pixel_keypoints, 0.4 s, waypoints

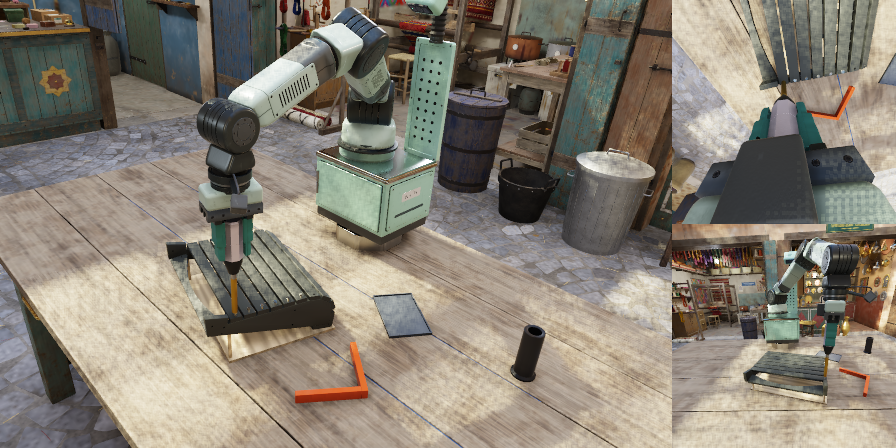R -180 43 893, -7 87 48, 87 -18 45, 35. Camera 713, 5 -88 -47

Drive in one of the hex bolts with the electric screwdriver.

R391443499389537508400534490
